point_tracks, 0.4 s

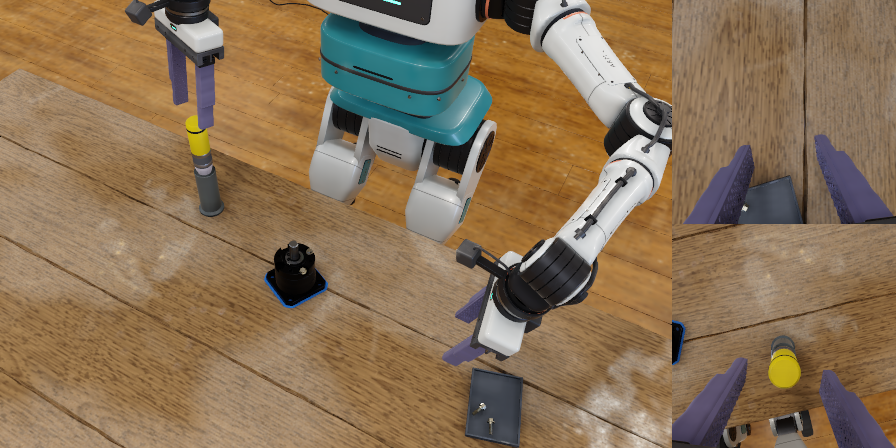R -237 -191 1121, -9 72 68, -62 -58 53, 70. L 181 164 991, -26 43 87, 35 -79 50, 60. Base. Camera 945, 0 -67 -74
0: (188.0, 41.5, 1.039)
1: (206.3, 120.9, 1.098)
2: (178.2, 94.2, 1.145)
10: (496.9, 309.1, 0.887)
11: (465.6, 311.7, 1.010)
12: (451.4, 359.5, 0.971)
base: (0.000, 0.000, 0.000)

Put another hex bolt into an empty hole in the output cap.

0: (187.9, 41.3, 1.039)
1: (206.1, 120.8, 1.097)
2: (178.1, 94.0, 1.145)
10: (527.2, 333.4, 0.877)
11: (505.4, 351.1, 0.995)
12: (503.0, 401.1, 0.945)
base: (0.000, 0.000, 0.001)
